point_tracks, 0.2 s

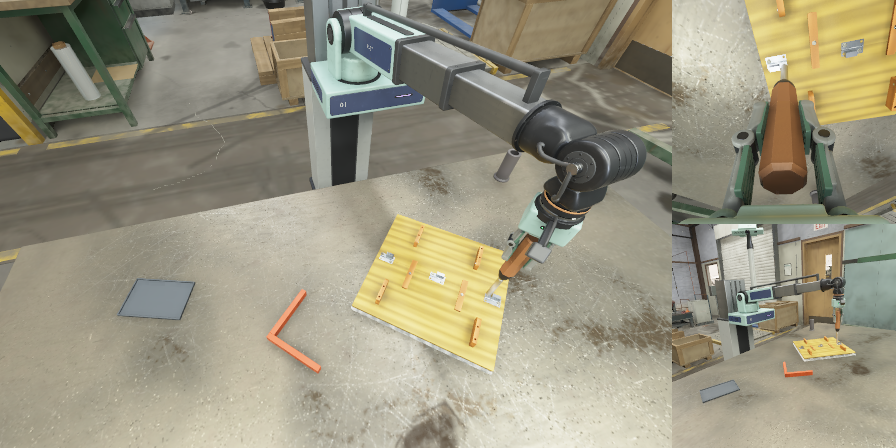R 349 62 577, 1 64 77, -82 -44 38, 27. Base. Camera 670, -1 -64 -77
0: (553.0, 213.8, 0.484)
1: (531.9, 261.6, 0.568)
2: (506.0, 249.7, 0.585)
base: (0.000, 0.000, 0.000)

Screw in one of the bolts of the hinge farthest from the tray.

0: (551.1, 216.2, 0.489)
1: (525.6, 261.4, 0.575)
2: (509.5, 254.0, 0.586)
